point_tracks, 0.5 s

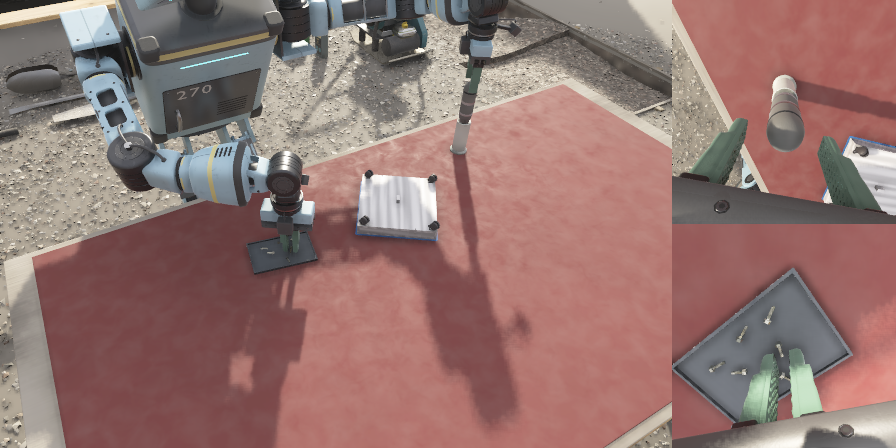R -104 49 1214, 0 72 69, 99 8 -8, 12. L 353 -372 1376, 0 72 70, -8 69 -72, 66. Base. Camera 909, 1 -72 -70
0: (286.5, 205.4, 1.131)
1: (282.9, 243.9, 1.215)
2: (296.7, 245.1, 1.212)
10: (479.7, 35.1, 1.293)
11: (472.6, 88.1, 1.345)
12: (469.1, 71.7, 1.407)
base: (0.000, 0.000, 0.000)

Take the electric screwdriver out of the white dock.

0: (286.6, 205.3, 1.131)
1: (283.1, 243.9, 1.215)
2: (296.7, 245.0, 1.212)
10: (474.9, 57.4, 1.333)
11: (468.1, 108.0, 1.386)
12: (464.9, 91.2, 1.447)
